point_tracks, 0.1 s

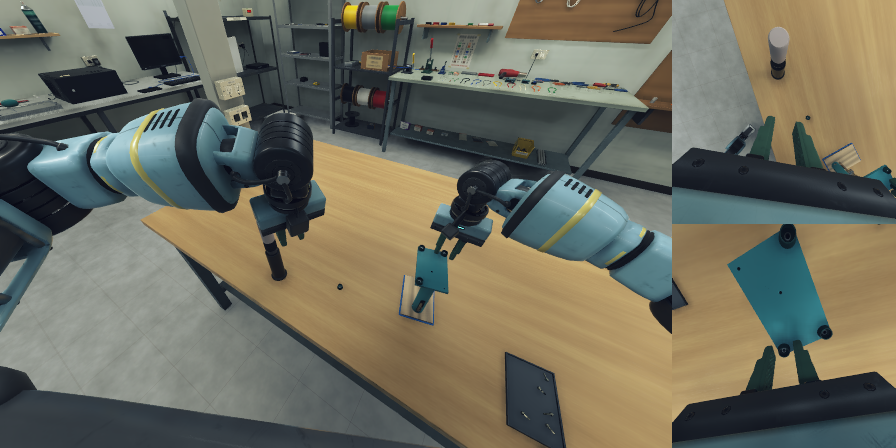R 281 70 574, -1 72 69, -85 -37 37, 26. L -89 24 451, -13 54 83, 87 -34 35, 26. Base. Camera 600, 0 -72 -69
0: (463.6, 215.5, 0.491)
1: (454.0, 254.2, 0.565)
2: (435.3, 246.7, 0.582)
10: (287.8, 197.4, 0.351)
11: (301.2, 231.2, 0.459)
12: (279.5, 239.3, 0.443)
base: (0.000, 0.000, 0.000)

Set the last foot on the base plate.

0: (464.0, 214.8, 0.489)
1: (454.3, 253.8, 0.564)
2: (435.6, 246.2, 0.581)
